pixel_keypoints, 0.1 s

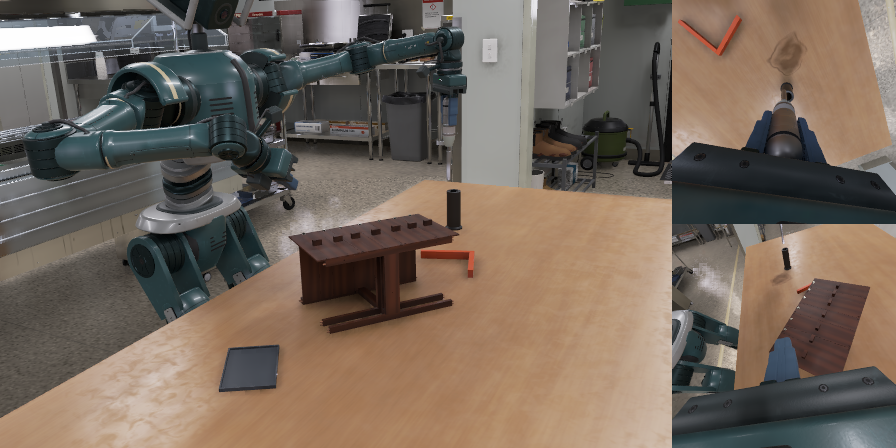R -88 -79 1316, 45 32 83, 86 11 -50, 0. L 302 -278 1819, 5 95 30, -27 -27 92, 34. Base. Camera 595, -5 -95 -29

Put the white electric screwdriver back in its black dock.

R420401500449437501459438499 L616281511615348503617349520 B500500500
